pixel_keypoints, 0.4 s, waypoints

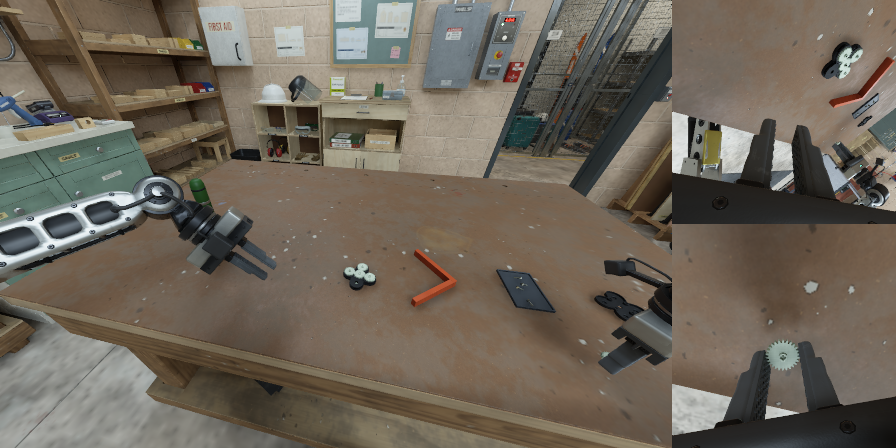R 467 226 370, 0 82 57, 95 -18 26, 27. L -137 87 437, 70 61 36, 65 -76 2, 16. Base. Camera 444, 0 -82 -57

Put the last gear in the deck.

R706579635662643635681640609 L374510502 B500500500
